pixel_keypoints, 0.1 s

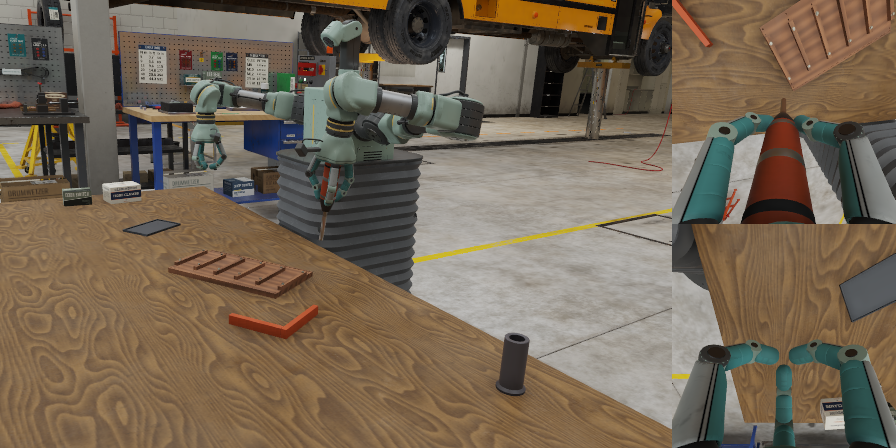R -424 -181 1876, -4 96 27, -100 -2 -8, 14, tips 0 -15 133, 13 7 133, -13 7 132. L -18 -61 1295, -16 90 41, -88 -32 35, 25, tips 0 21 145, 18 -10 145, -17 -10 145. Base. Camera 502, 4 -96 -27

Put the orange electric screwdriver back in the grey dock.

R370362500374417500367416500t500500500i500501500m500500500 L523381470508457466521463470t502476486i461519467m533517475
